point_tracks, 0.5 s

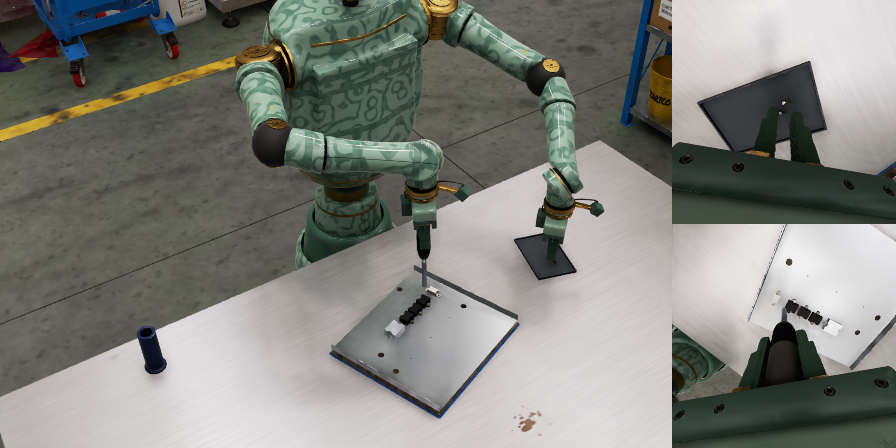R 188 29 1785, 10 75 66, 0 66 -75, 29. L 511 65 1970, 5 77 64, -33 62 -71, 15. Base. Camera 1380, -5 -77 -64
0: (421.5, 193.4, 1.705)
1: (422.1, 228.9, 1.803)
2: (424.0, 244.4, 1.766)
10: (557.1, 211.0, 1.894)
11: (550.1, 255.2, 1.958)
12: (552.3, 245.6, 1.983)
base: (0.000, 0.000, 0.000)

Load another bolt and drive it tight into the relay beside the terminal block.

0: (418.4, 201.3, 1.715)
1: (418.1, 241.2, 1.801)
2: (418.9, 247.6, 1.786)
10: (557.2, 210.9, 1.894)
11: (550.0, 255.1, 1.958)
12: (552.2, 245.6, 1.983)
